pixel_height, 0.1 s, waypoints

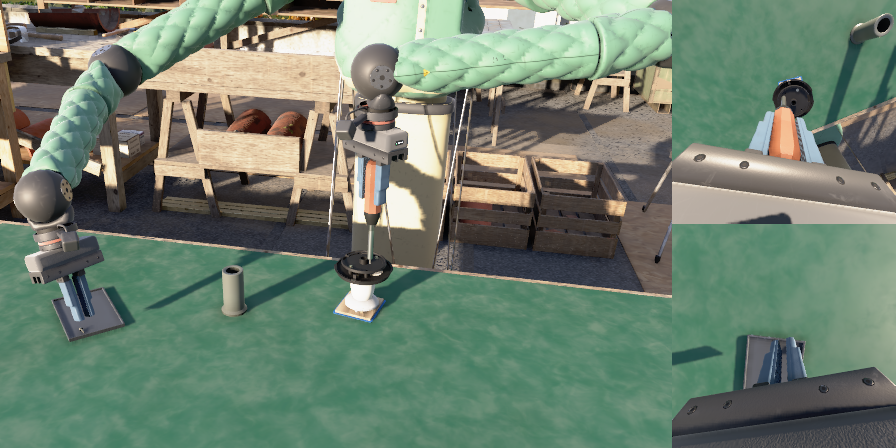R -420 620 947, 26 94 -22, -63 -1 -78, 9. L 74 420 1026, 0 100 0, -64 0 77, 29. Base. Camera 668, 1 42 91, 100 -3 0

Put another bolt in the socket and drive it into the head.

R081319030501504499501 L372193248500500500471 B500499500
